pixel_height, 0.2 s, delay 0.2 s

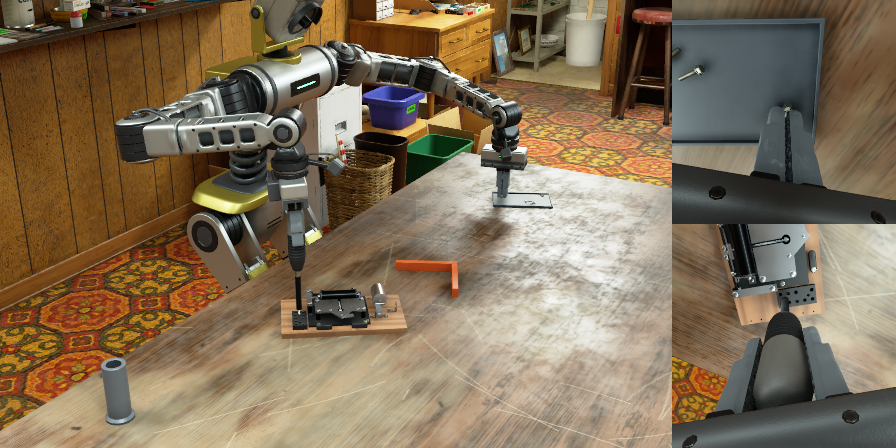R -86 667 1559, 4 100 1, 13 1 -99, 32. L 416 838 2218, 1 100 3, -93 0 36, 2. Base. Camera 853, -1 38 92, 100 2 0

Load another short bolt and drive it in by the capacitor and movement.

R296234185500500500468 L502191014500500500498 B500500500
